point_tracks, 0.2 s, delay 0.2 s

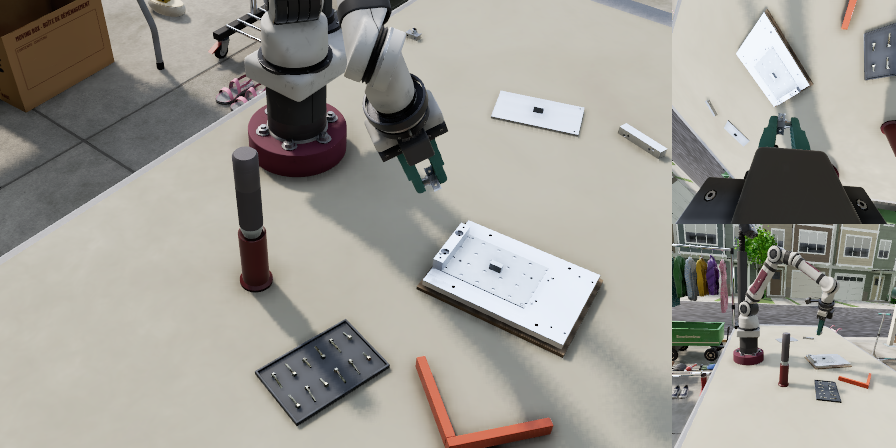R 116 -57 950, 32 45 83, -90 42 12, 18. Camera 821, 1 -72 -69
0: (404.4, 123.6, 0.850)
1: (441.8, 170.6, 0.948)
2: (414.1, 183.6, 0.952)

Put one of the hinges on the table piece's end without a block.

0: (470.4, 161.6, 0.865)
1: (492.9, 221.9, 0.954)
2: (480.0, 231.3, 0.951)
